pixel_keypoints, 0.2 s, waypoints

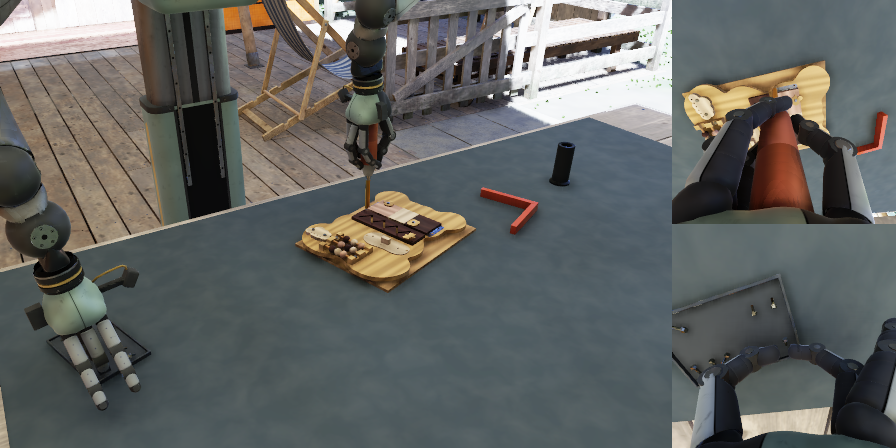R -351 208 896, 16 87 47, 58 30 -76, 8, tips 0 -13 129, 23 103 129, 0 12 131, -23 101 130. L 75 -138 1256, 8 85 53, 85 -33 41, 27, tips 0 15 144, 23 0 146, 0 -29 146, -23 -1 146. Base. Camera 644, 0 -87 -50

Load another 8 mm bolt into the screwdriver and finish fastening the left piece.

R238618506263706507269723504t500500500i500500500m500500500r500501499 L532321501541399499528406504t500483492i500501500m500527491r500500500 B500500500
